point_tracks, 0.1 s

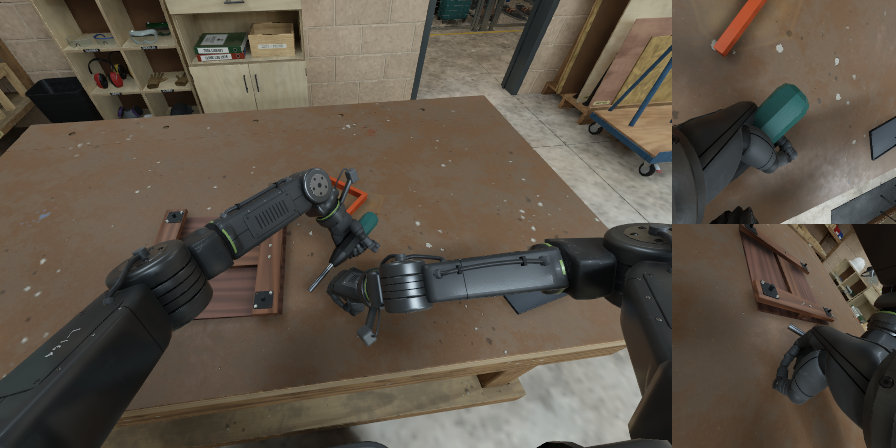R 17 164 597, 0 66 75, -76 -48 43, 0, tips 15 34 90, 16 45 91, 6 37 56, -9 35 50, -18 34 45. L 86 56 651, 77 63 -12, 5 -25 -97, 0, tips 11 -37 96, 18 -23 95, 6 -33 65, -8 -32 64, -19 -31 62. Base. Camera 595, 0 -65 -76
0: (344.7, 273.6, 0.507)
1: (347.4, 309.2, 0.593)
2: (339.6, 303.1, 0.601)
3: (0.015, 0.034, 0.090)
4: (0.016, 0.045, 0.091)
5: (0.006, 0.037, 0.056)
6: (-0.009, 0.035, 0.050)
7: (-0.018, 0.034, 0.045)
10: (332.1, 214.1, 0.665)
11: (375.8, 248.3, 0.641)
12: (374.2, 249.8, 0.660)
13: (0.011, -0.037, 0.096)
14: (0.018, -0.023, 0.095)
15: (0.006, -0.033, 0.065)
16: (-0.008, -0.032, 0.064)
17: (-0.019, -0.031, 0.062)
base: (0.000, 0.000, 0.000)

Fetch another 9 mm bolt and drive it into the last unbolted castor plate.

0: (344.7, 273.8, 0.507)
1: (347.4, 309.4, 0.593)
2: (339.6, 303.3, 0.601)
3: (0.015, 0.035, 0.088)
4: (0.016, 0.043, 0.089)
6: (-0.009, 0.035, 0.049)
10: (332.1, 213.4, 0.664)
11: (375.7, 247.8, 0.641)
12: (374.0, 249.3, 0.660)
13: (0.022, -0.056, 0.088)
14: (0.022, -0.005, 0.077)
15: (0.006, -0.034, 0.059)
16: (-0.009, -0.034, 0.055)
17: (-0.018, -0.033, 0.050)
